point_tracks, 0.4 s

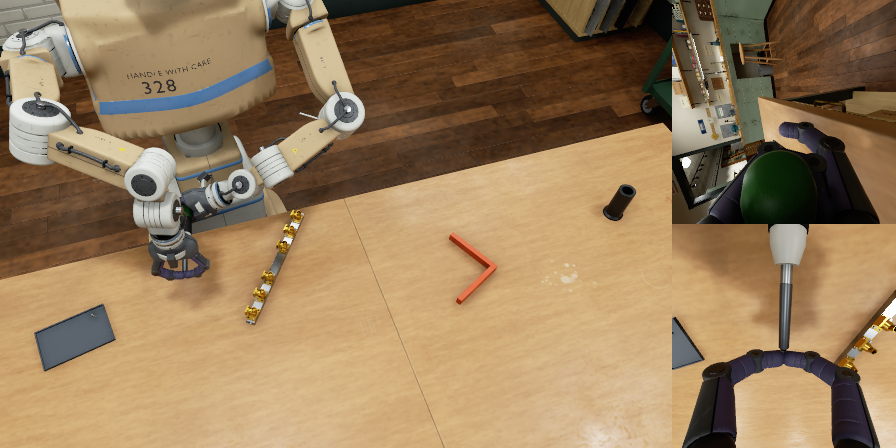R -315 112 1196, 0 58 81, 99 -11 9, 0, tips 0 -7 129, 0 6 130. L -408 -5 1311, -90 36 26, 41 49 77, 0, tips 0 2 139, 0 18 63. Base. Camera 1131, 1 -59 -81
0: (171.6, 244.9, 1.099)
1: (179.9, 277.1, 1.195)
2: (189.5, 275.9, 1.197)
3: (0.000, -0.007, 0.129)
4: (0.000, 0.006, 0.130)
10: (201.4, 201.6, 1.280)
11: (160.4, 222.8, 1.319)
12: (154.8, 218.5, 1.303)
13: (0.000, 0.002, 0.139)
14: (0.000, 0.018, 0.063)
base: (0.000, 0.000, 0.000)

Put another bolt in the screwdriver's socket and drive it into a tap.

0: (171.7, 244.7, 1.099)
1: (180.0, 277.0, 1.195)
2: (189.6, 275.8, 1.197)
3: (0.000, 0.001, 0.124)
4: (0.000, -0.010, 0.117)
10: (201.2, 204.7, 1.273)
11: (160.3, 226.1, 1.312)
12: (154.5, 221.8, 1.297)
13: (0.000, -0.003, 0.138)
14: (-0.003, -0.011, 0.021)
